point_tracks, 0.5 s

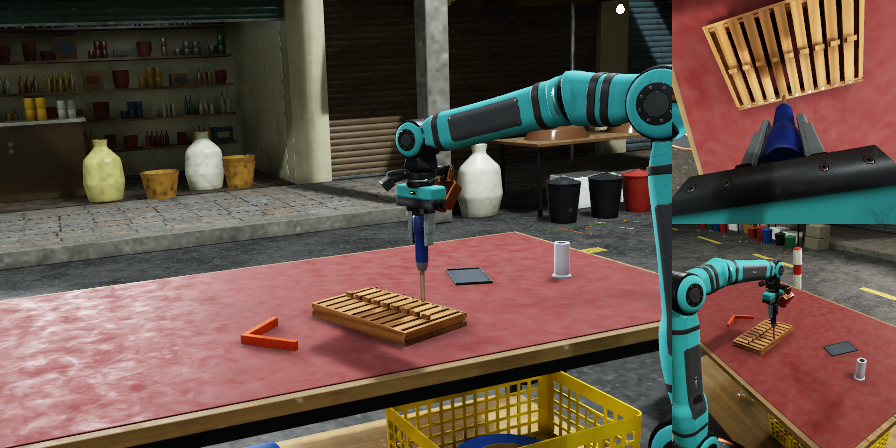R 191 33 1693, 4 98 18, -62 -12 78, 35. Base. Camera 532, -5 -98 -19
0: (419.5, 184.5, 1.672)
1: (429.2, 239.6, 1.672)
2: (411.9, 236.3, 1.715)
base: (0.000, 0.000, 0.000)

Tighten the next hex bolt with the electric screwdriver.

0: (419.4, 186.4, 1.673)
1: (427.7, 241.2, 1.676)
2: (413.3, 238.5, 1.711)
